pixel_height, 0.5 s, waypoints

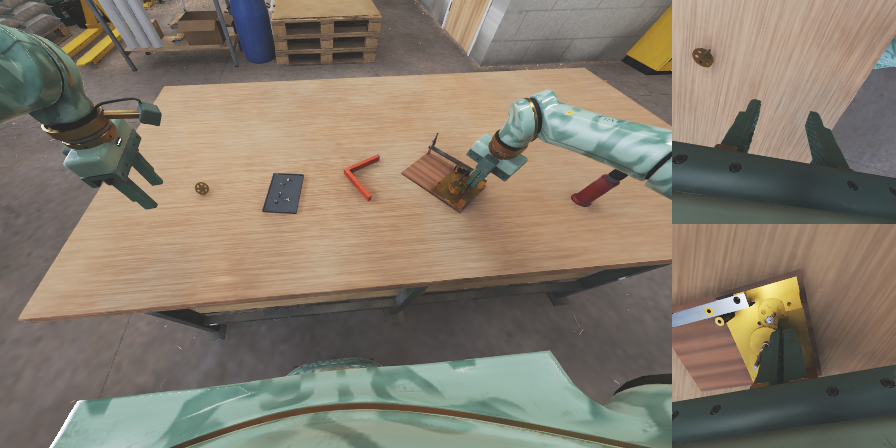R 386 463 440, 1 99 12, 64 9 -76, 3. L -355 328 286, 1 100 0, 24 0 -97, 51. Base. Camera 511, 0 84 54, 100 0 0

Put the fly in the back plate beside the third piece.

R473179046490500501498 L150190183 B500500500
